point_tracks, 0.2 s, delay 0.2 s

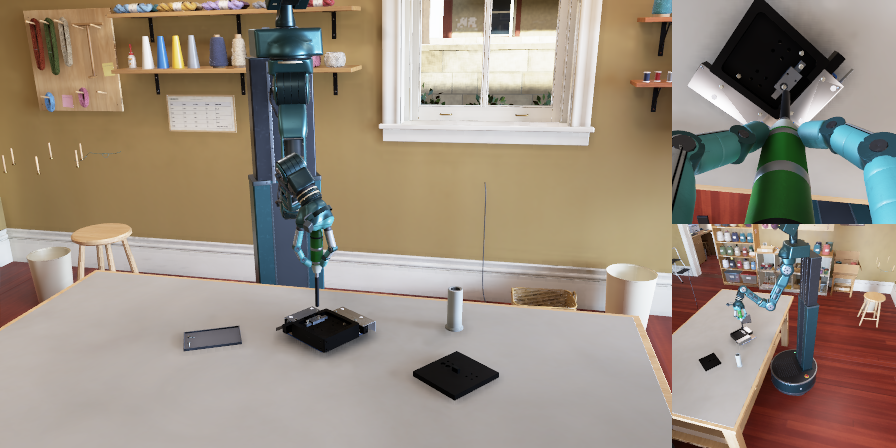R -50 92 1615, 3 95 31, -79 -17 59, 24, tips 0 -21 151, 18 10 151, -18 10 151. Base. Camera 1548, -3 -95 -30
0: (313.7, 214.3, 1.578)
1: (322.2, 260.9, 1.602)
2: (308.9, 257.4, 1.628)
3: (0.000, -0.021, 0.151)
4: (0.018, 0.010, 0.151)
5: (-0.018, 0.010, 0.151)
base: (0.000, 0.000, 0.000)

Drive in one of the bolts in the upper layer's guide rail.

0: (313.3, 217.7, 1.581)
1: (320.1, 263.6, 1.608)
2: (311.1, 261.3, 1.626)
3: (0.000, 0.004, 0.137)
4: (-0.008, -0.009, 0.132)
5: (0.006, -0.010, 0.133)
